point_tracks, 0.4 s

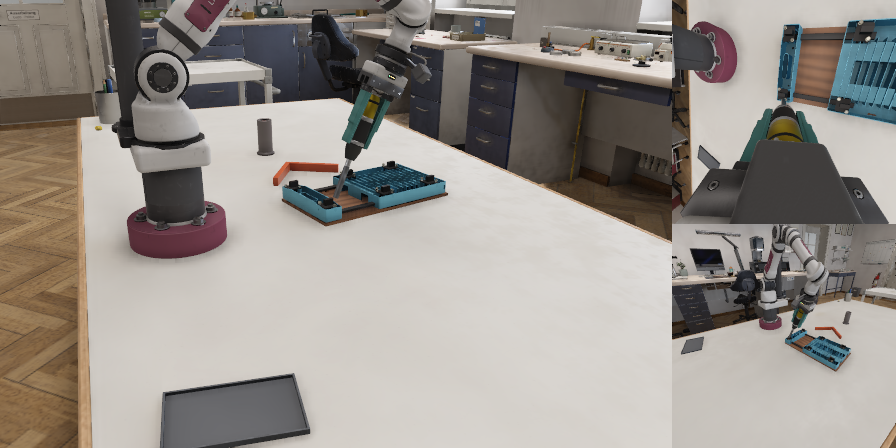R 39 -159 1101, -40 89 21, 75 18 64, 33. Camera 1186, 0 -93 -38
0: (382.5, 77.5, 1.075)
1: (345.3, 134.2, 1.084)
2: (366.0, 142.0, 1.118)

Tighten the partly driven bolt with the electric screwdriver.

0: (344.4, 64.5, 1.042)
1: (327.2, 130.0, 1.081)
2: (336.3, 130.2, 1.093)
